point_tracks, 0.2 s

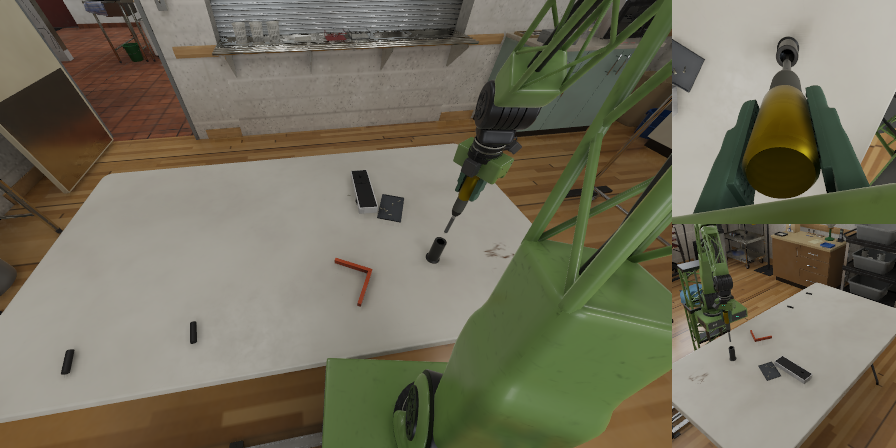R 346 -78 675, 8 62 78, 55 63 -55, 34. Base. Head 2 48. Camera 747, 0 -67 -74
0: (481.6, 156.7, 0.582)
1: (456.5, 188.1, 0.690)
2: (473.3, 199.5, 0.661)
base: (0.000, 0.000, 0.000)
head: (0.034, 0.836)

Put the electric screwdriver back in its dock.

0: (478.6, 164.1, 0.595)
1: (459.6, 197.3, 0.694)
2: (465.7, 201.5, 0.683)
